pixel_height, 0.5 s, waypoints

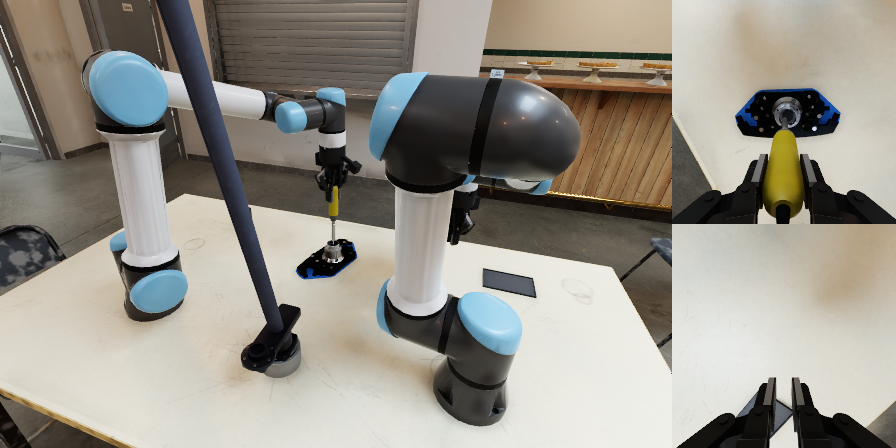R 338 512 874, 0 100 0, -31 0 95, 14. L -4 436 992, 3 100 0, -63 1 -77, 29. Camera 682, 0 48 88, 100 -1 0

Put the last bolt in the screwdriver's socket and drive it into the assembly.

R452234170 L332193243500500500491
